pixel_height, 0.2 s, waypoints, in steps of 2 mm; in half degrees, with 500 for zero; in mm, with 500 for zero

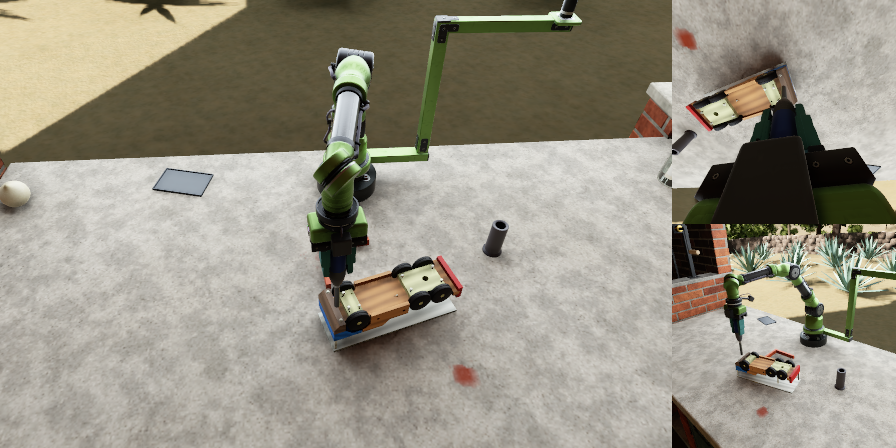R 6 685 563, 1 100 0, -98 1 -19, 32. Camera 1685, 0 71 70, 100 -1 0

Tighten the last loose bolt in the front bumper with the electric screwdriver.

R341277497499500500490
